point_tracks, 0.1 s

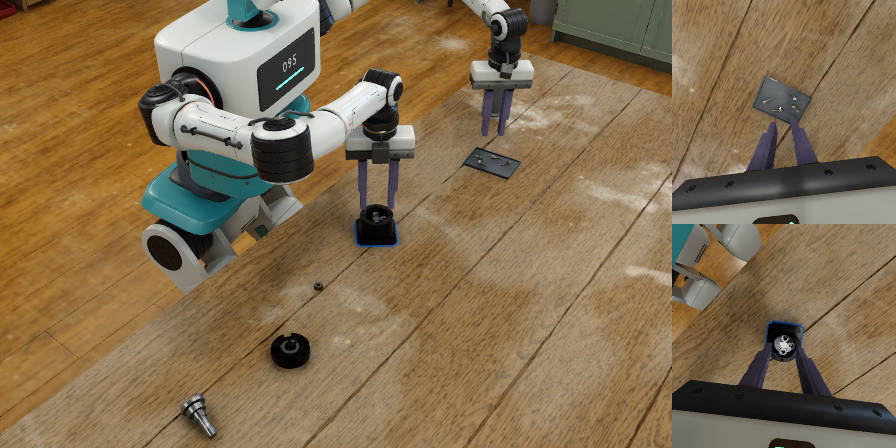R 83 -46 1454, 1 77 64, 100 -2 2, 44. L 365 -220 1675, 1 76 65, -100 2 -1, 26. Base. Camera 982, 0 -77 -64
0: (377.9, 150.8, 1.377)
1: (360.2, 200.6, 1.453)
2: (391.9, 199.9, 1.454)
10: (498.9, 82.3, 1.598)
11: (482.1, 128.4, 1.675)
12: (501.8, 128.0, 1.675)
base: (0.000, 0.000, 0.000)

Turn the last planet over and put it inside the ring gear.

0: (378.3, 145.9, 1.369)
1: (359.6, 196.2, 1.445)
2: (392.7, 195.6, 1.447)
